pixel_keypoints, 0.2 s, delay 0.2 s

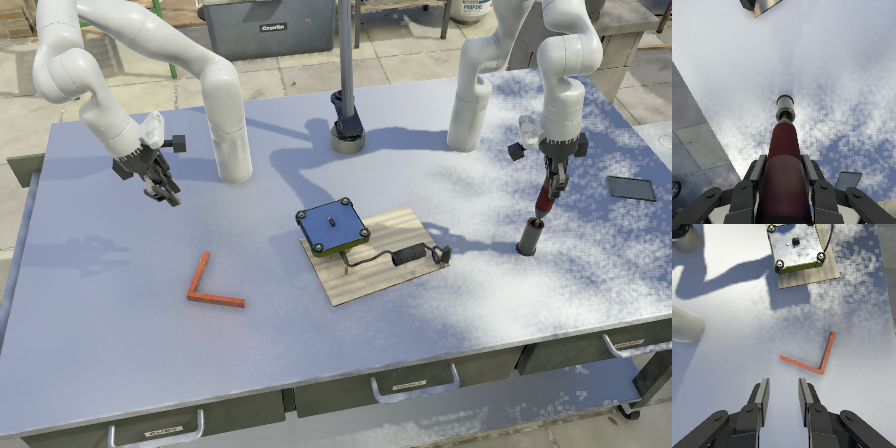R -343 -69 1172, 34 57 75, 20 73 -65, 31. L 466 -88 1210, 19 67 72, 7 -74 67, 38. Camera 1064, 0 -67 -74

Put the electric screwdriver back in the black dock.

R301392500 L715388519709446507711455528
